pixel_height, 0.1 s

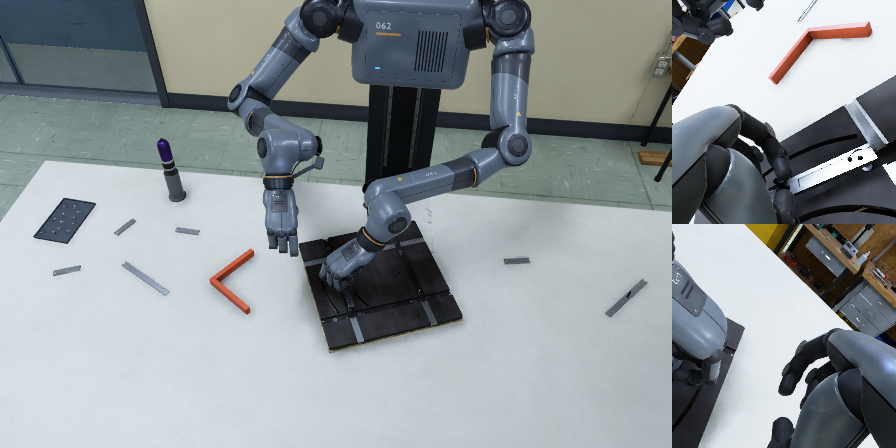R -104 944 824, 0 100 -1, 3 -1 -100, 9, tips 17 28 107, 26 65 109, 6 44 75, -13 40 67. L 11 1047 804, 0 100 0, 91 0 41, 1, tips 17 -32 108, 25 -56 109, 6 -44 71, -13 -40 63. Base. Camera 1087, 0 73 69, 100 0 0

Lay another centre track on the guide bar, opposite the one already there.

R289245143500500500501t500500499i500500500m500500500r500500500 L341282037501499500499t501498499i500502499m500500500r500500500
